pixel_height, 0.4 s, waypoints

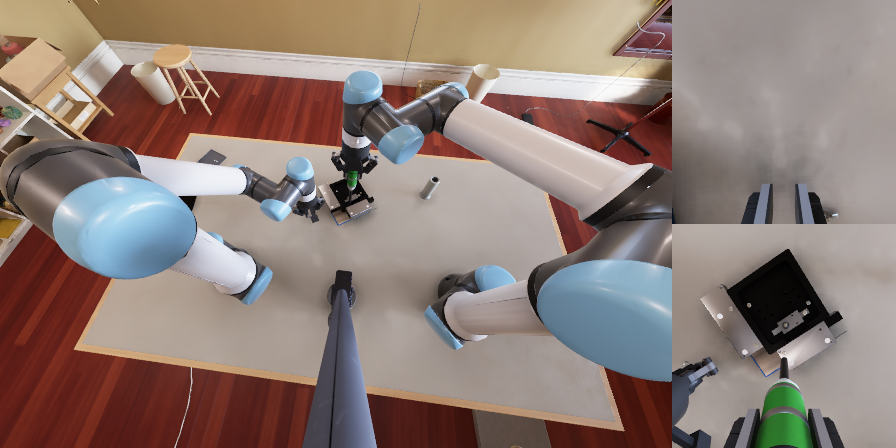R 53 569 439, 0 100 3, 99 0 -12, 31. L -105 804 423, 0 100 1, -93 0 -38, 14. Camera 842, 0 91 42, 100 0 0

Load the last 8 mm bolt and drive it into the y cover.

R352172273500500500469 L309210052
